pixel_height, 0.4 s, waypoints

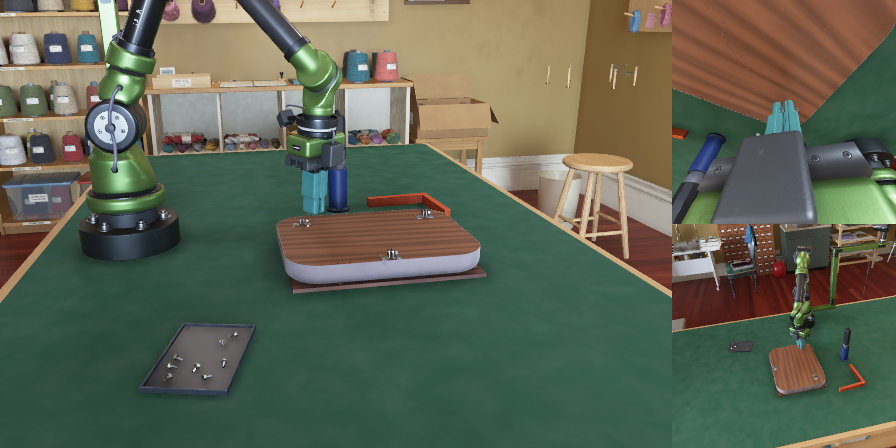R -42 295 995, -7 100 5, -64 0 -77, 5. Camera 375, 0 32 95, 100 1 0

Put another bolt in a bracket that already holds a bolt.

R313206076500501500500
